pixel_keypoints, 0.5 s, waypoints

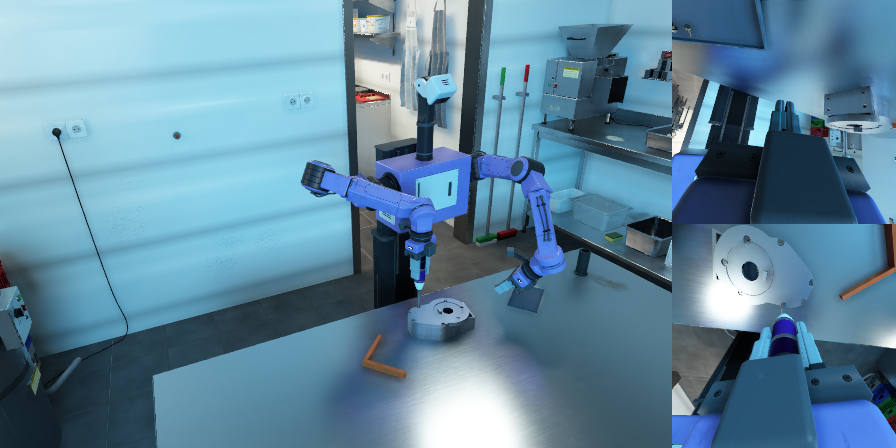R 265 153 1437, 5 90 43, -75 32 -58, 35. L 553 218 1533, -48 53 69, -62 36 -70, 2. Base. Camera 964, -5 -90 -43

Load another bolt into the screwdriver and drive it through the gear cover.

R583522501587568499578576503 L683572533653602491651600488 B500500500
